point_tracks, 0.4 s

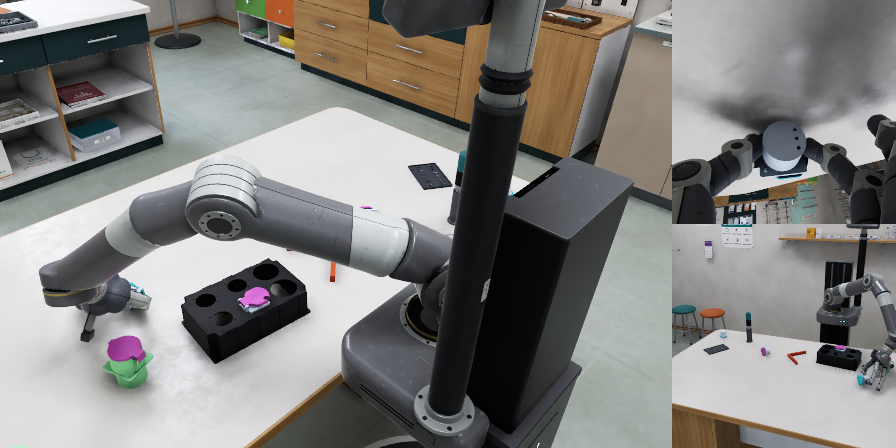R -482 168 1289, -1 23 97, -97 -22 5, 37, tips 0 -32 175, 30 94 176, 0 28 178, -30 95 176. Base. Camera 915, 1 -82 -57
0: (102.0, 290.9, 1.172)
1: (134.6, 300.0, 1.288)
2: (110.6, 294.2, 1.290)
3: (0.000, -0.032, 0.175)
4: (0.030, 0.094, 0.176)
5: (0.000, 0.028, 0.178)
6: (-0.030, 0.095, 0.176)
base: (0.000, 0.000, 0.000)

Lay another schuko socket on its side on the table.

0: (102.3, 293.1, 1.176)
1: (131.8, 301.0, 1.292)
2: (114.1, 296.6, 1.294)
3: (0.000, -0.019, 0.172)
5: (0.000, 0.008, 0.171)
6: (-0.030, 0.094, 0.176)
